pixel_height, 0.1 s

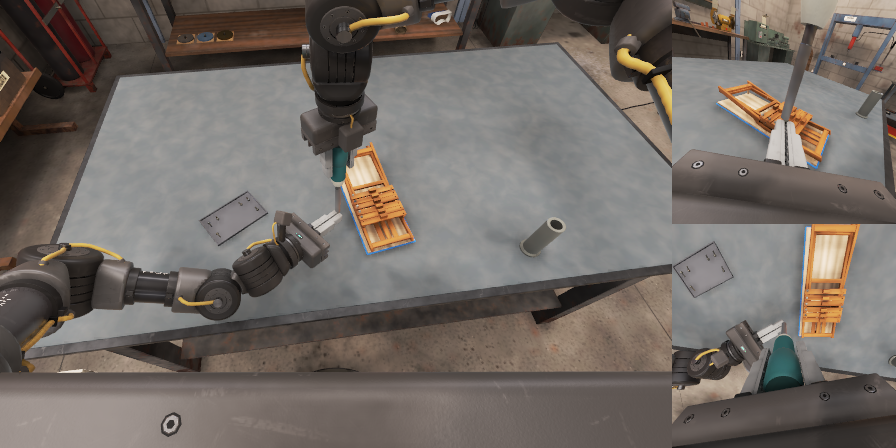R 4 424 390, -1 100 2, 86 0 51, 35. L -2 586 382, 69 18 70, 71 0 -71, 2. Base. Head 0 58. Camera 683, 0 85 53, 100 0 0

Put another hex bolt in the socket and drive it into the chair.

R337164260500500500465 L333217098500500500498 B500500500
